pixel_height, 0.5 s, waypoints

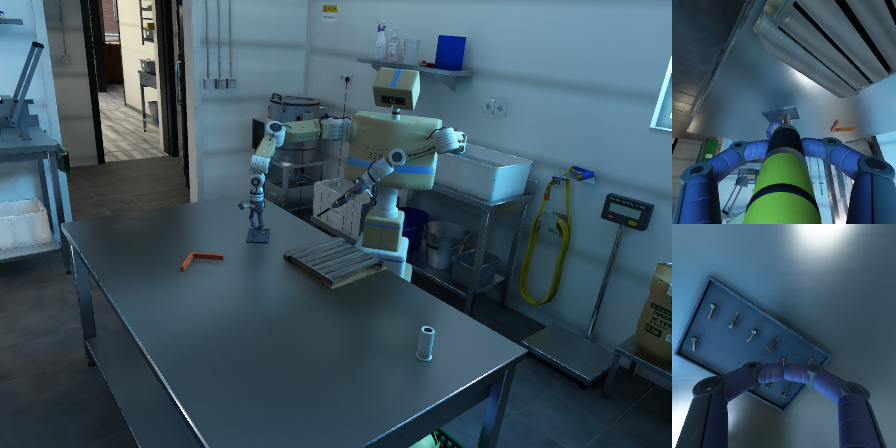R -300 876 2070, 0 100 -1, -58 0 81, 0, tips 0 -7 130, 0 6 130. L 63 682 1965, -70 71 12, -16 2 -99, 24, tips 0 22 130, 0 -19 130. Base. Camera 894, 3 37 93, 100 -7 0

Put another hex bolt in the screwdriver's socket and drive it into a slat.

R255228023500500500500t500503498i500496497 L339201213500500500485t500480488i500529479 B500500500
